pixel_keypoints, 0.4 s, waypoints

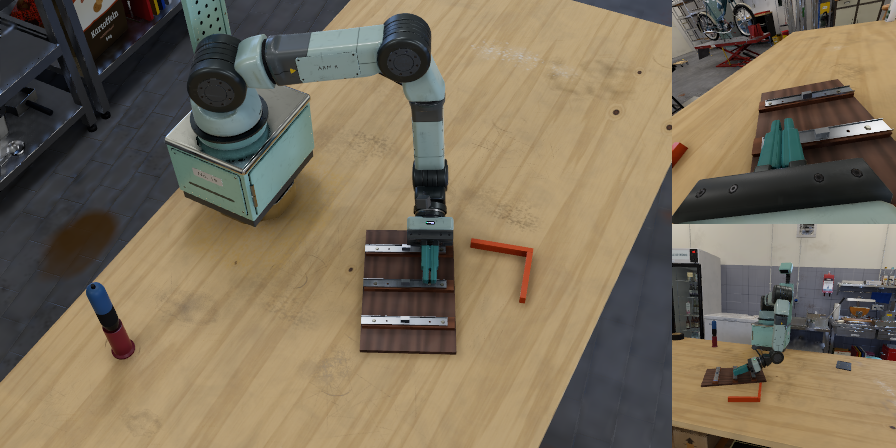R 192 107 1749, -4 95 -32, -100 -2 9, 5. Camera 1465, -6 -64 -77

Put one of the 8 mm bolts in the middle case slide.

R592495502596578502588577501
